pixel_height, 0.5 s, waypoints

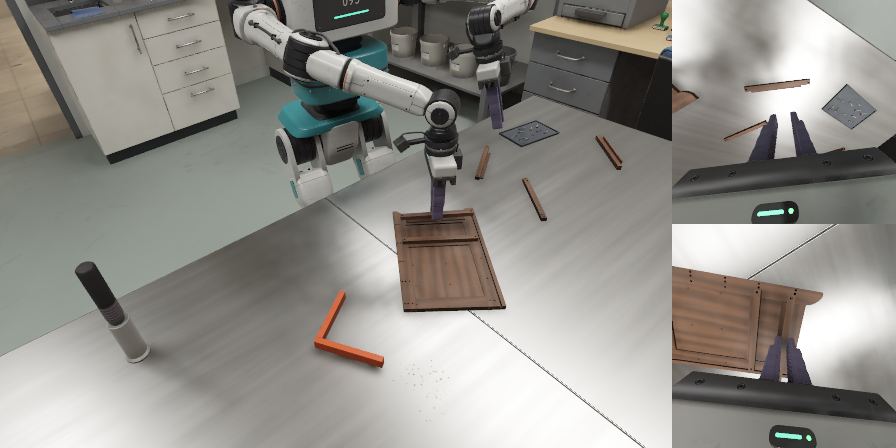R 182 655 811, 2 100 0, 1 0 100, 11. L 382 570 1071, 24 97 -9, 36 0 93, 25. Base. Camera 703, -5 64 77, 100 8 0

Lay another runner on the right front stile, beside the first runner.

R435216033498501501489 L497120133 B500500500
